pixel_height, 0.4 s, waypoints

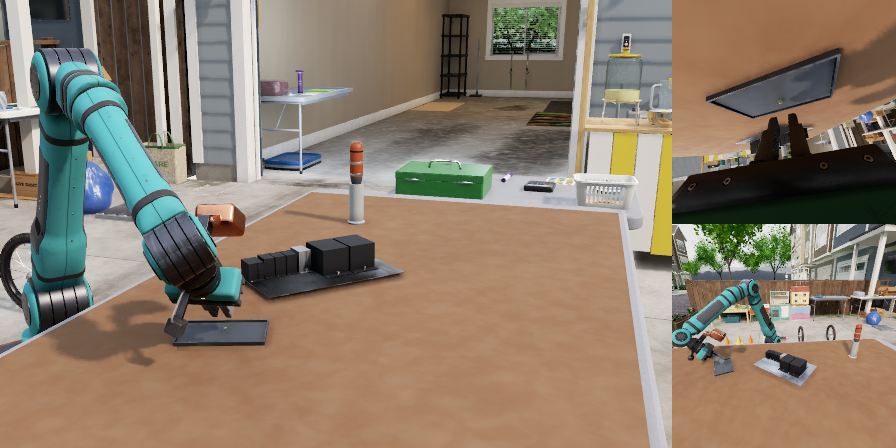R -193 430 1116, 11 68 72, -99 1 15, 14. Camera 475, 0 25 97, 100 0 0

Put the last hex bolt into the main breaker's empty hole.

R222322019516500498500
